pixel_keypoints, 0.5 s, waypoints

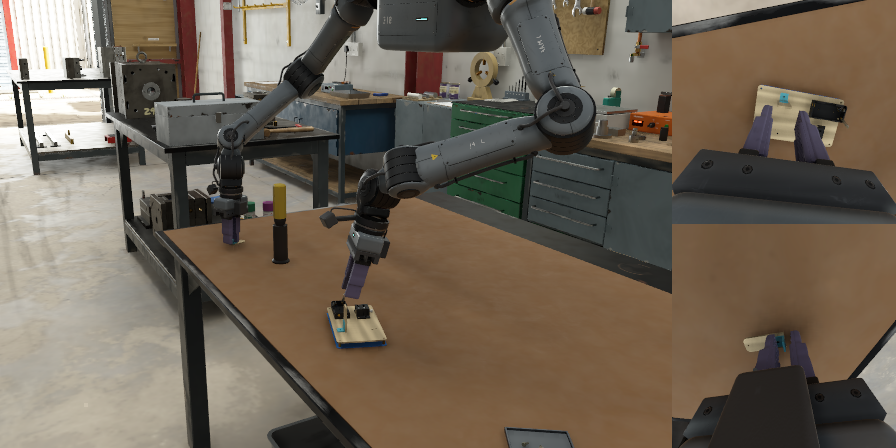R -302 42 1813, -4 97 24, -52 19 -83, 18. L 31 127 1252, -26 93 25, -14 -29 95, 31. Base. Camera 594, 1 -96 -29

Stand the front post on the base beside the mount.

R395459500397519496393521504 L531509500512587500516600500 B500500500
